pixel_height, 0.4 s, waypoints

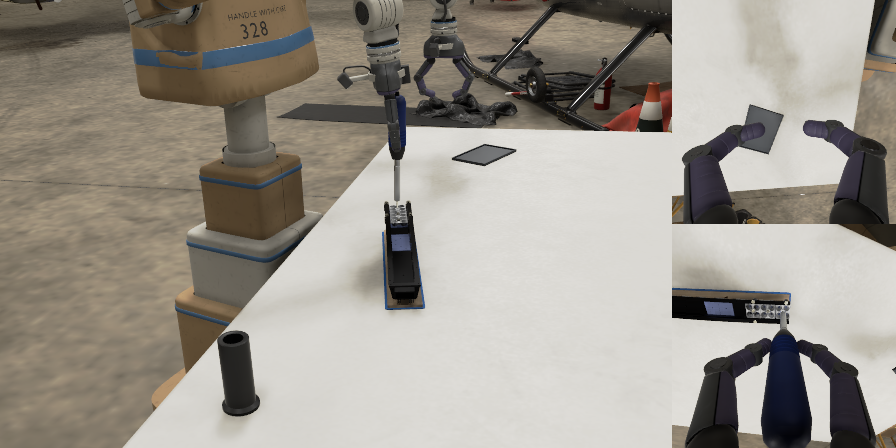R 88 370 1332, 10 99 1, 4 -2 100, 26, tips 0 -21 145, 0 21 146. L 230 387 1735, -1 100 0, -93 0 36, 40, tips 0 28 130, 0 -28 131. Base. Camera 558, -2 37 93, 100 6 0

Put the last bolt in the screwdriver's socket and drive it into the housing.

R395140187500500500485t500516494i500476490 L443098171500500500501t500499500i500501500 B500500500
